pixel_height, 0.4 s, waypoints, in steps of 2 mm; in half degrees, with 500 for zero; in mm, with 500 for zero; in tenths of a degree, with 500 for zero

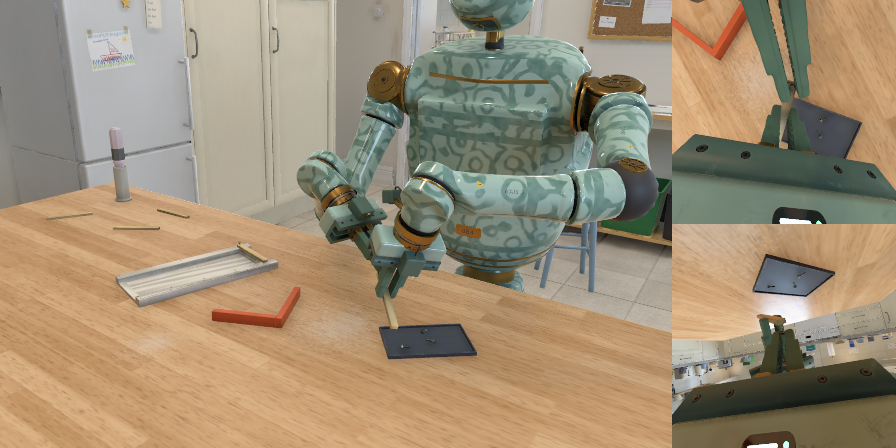R 82 398 924, 52 57 -64, 77 2 64, 6. L 88 431 888, -26 91 33, 95 19 23, 11. Base. Camera 1286, 0 33 94, 100 -1 0

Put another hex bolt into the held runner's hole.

R381262444500500500494 L386288428500500500489 B500500500
